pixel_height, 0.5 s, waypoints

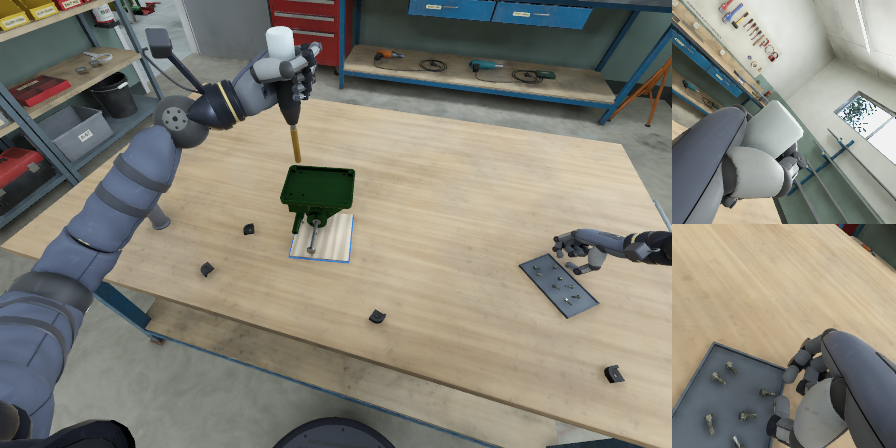R 555 619 394, -23 97 -6, -25 0 97, 6, tips 17 32 106, 18 62 108, 6 44 74, -10 40 66, -21 39 60. L -15 181 446, 97 -10 -20, -18 18 -97, 0, tips 34 -61 105, 20 -36 75, 5 -36 75, -9 -31 73, -21 -28 70. Base. Head 7 50. Camera 637, 0 77 64, 100 0 0

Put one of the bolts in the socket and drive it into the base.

R554267000500501500501t500500501i500500500m500500500r500500500l500500500 L324066457500500501500t498488493i500492477m500492476r500490474l500490475 B500500500
